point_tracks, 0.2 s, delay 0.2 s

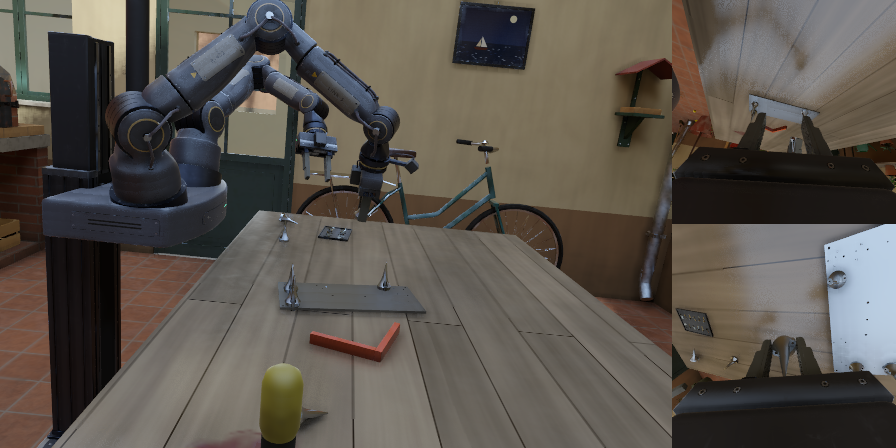R 63 -28 1194, -16 83 54, -4 54 -84, 32. L -51 -133 1375, 6 92 -38, 93 9 36, 48. Base. Camera 415, 9 -97 -23
0: (371.4, 166.6, 1.129)
1: (361.5, 205.5, 1.216)
2: (361.6, 216.9, 1.172)
10: (314.7, 137.3, 1.421)
11: (328.0, 176.3, 1.387)
12: (304.8, 173.3, 1.363)
base: (0.000, 0.000, 0.000)

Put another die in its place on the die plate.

0: (403.2, 185.5, 1.123)
1: (397.1, 232.8, 1.180)
2: (394.2, 238.2, 1.141)
10: (318.7, 126.7, 1.419)
11: (326.5, 169.7, 1.450)
12: (305.2, 168.4, 1.418)
